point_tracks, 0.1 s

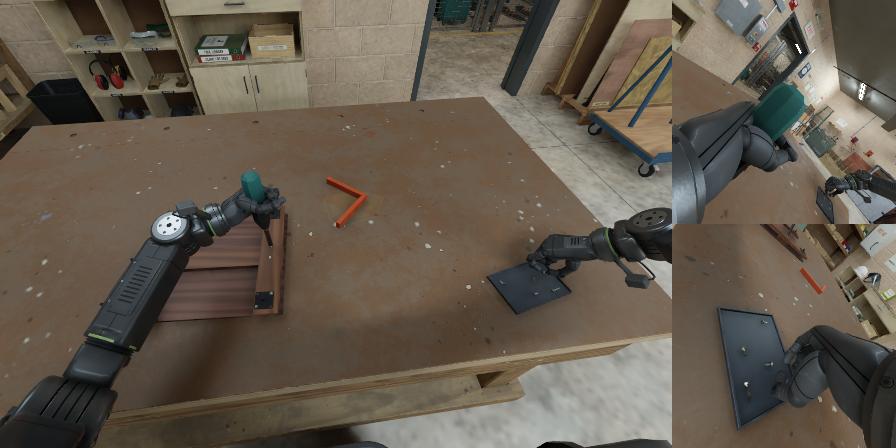R 455 105 668, 0 65 76, -88 -36 31, 4, tips 14 27 90, 15 51 92, 6 37 62, -8 34 56, -18 33 50. L -101 -46 580, 99 10 -10, -14 80 -58, 0, tips 14 -38 97, 19 -20 92, 6 -34 63, -8 -32 62, -19 -31 61. Base. Camera 599, 0 -66 -76
0: (573.8, 237.0, 0.577)
1: (547.4, 272.8, 0.664)
2: (535.5, 268.3, 0.672)
3: (0.014, 0.027, 0.090)
4: (0.015, 0.051, 0.092)
5: (0.006, 0.037, 0.062)
6: (-0.008, 0.034, 0.056)
7: (-0.018, 0.033, 0.050)
10: (222.7, 193.0, 0.593)
11: (281.1, 202.7, 0.574)
12: (283.7, 194.9, 0.586)
13: (0.014, -0.038, 0.097)
14: (0.019, -0.020, 0.092)
15: (0.006, -0.034, 0.063)
16: (-0.008, -0.032, 0.062)
17: (-0.019, -0.031, 0.061)
base: (0.000, 0.000, 0.000)

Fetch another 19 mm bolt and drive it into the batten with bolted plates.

0: (573.7, 236.9, 0.577)
1: (547.4, 272.7, 0.664)
2: (535.4, 268.2, 0.672)
3: (0.014, 0.028, 0.090)
4: (0.015, 0.051, 0.091)
5: (0.006, 0.037, 0.061)
6: (-0.009, 0.034, 0.055)
10: (223.8, 194.3, 0.597)
11: (281.7, 203.6, 0.578)
12: (284.2, 195.8, 0.589)
13: (0.022, -0.053, 0.090)
14: (0.022, -0.003, 0.074)
15: (0.006, -0.034, 0.059)
16: (-0.009, -0.034, 0.055)
17: (-0.018, -0.033, 0.050)
